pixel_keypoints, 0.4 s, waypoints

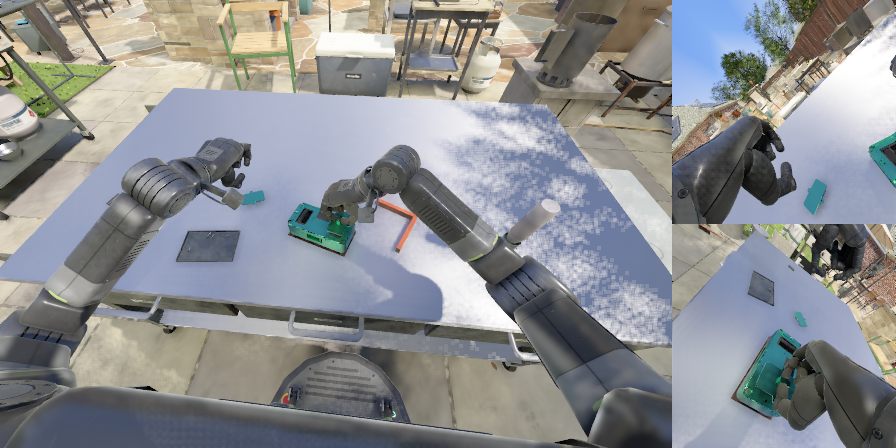R 8 -7 621, 1 58 81, -92 -32 24, 0, tips 18 34 106, 19 54 108, 7 44 67, -10 41 60, -22 41 55. L -213 -123 581, 5 13 99, -29 95 -11, 7, tips 17 -31 107, 18 -64 108, 7 -43 74, -10 -40 66, -22 -39 59. Base. Head 6 51. Camera 587, -1 -58 -81

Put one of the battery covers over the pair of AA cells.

R503454530505502528498498527t500501500i500497498m500500500r500500500l500500500 L383388500406430500411410501t500500499i500500500m500500500r500500500l500500499 B500500500 E499500
